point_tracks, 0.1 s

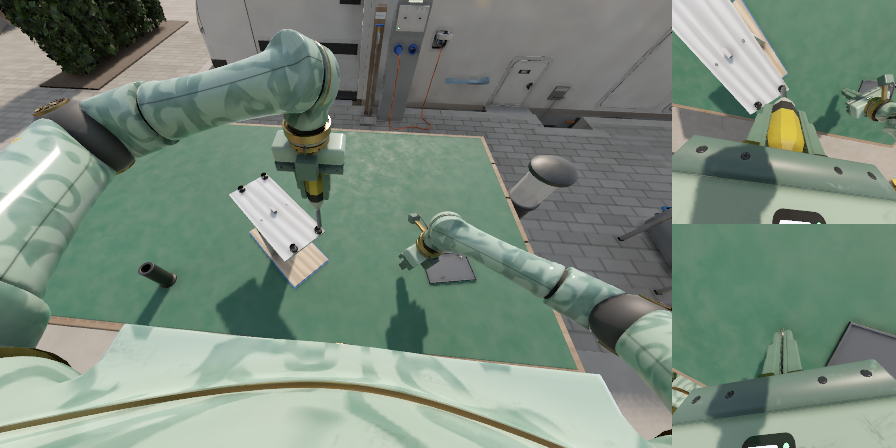R 209 123 681, -22 52 83, 82 -35 44, 2. L -41 -64 445, 0 54 84, 100 7 -5, 33. Base. Head 5 57. Camera 677, 0 -55 -84
0: (425.6, 246.7, 0.582)
1: (401.1, 265.1, 0.676)
2: (406.0, 262.0, 0.686)
10: (307.9, 139.2, 0.344)
11: (327.6, 191.6, 0.444)
12: (301.2, 189.9, 0.447)
base: (0.000, 0.000, 0.000)
head: (0.094, 0.991)

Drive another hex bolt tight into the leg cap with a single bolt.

0: (410.4, 244.5, 0.585)
1: (386.0, 262.9, 0.678)
2: (389.9, 259.2, 0.689)
10: (307.7, 140.7, 0.348)
11: (319.0, 192.0, 0.448)
12: (309.1, 191.4, 0.449)
